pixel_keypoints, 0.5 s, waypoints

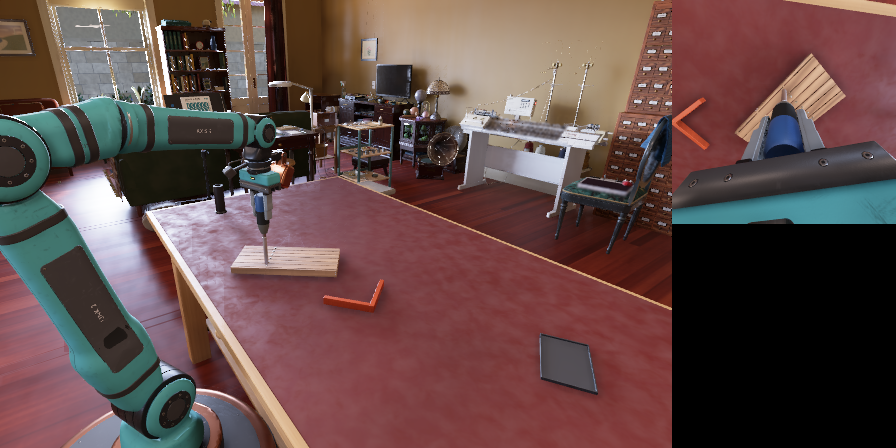R -203 -30 1087, 0 92 39, -80 -23 55, 35. Base. Camera 578, 0 -92 -38

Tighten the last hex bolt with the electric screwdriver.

R423423502432488505420483500 B500500500
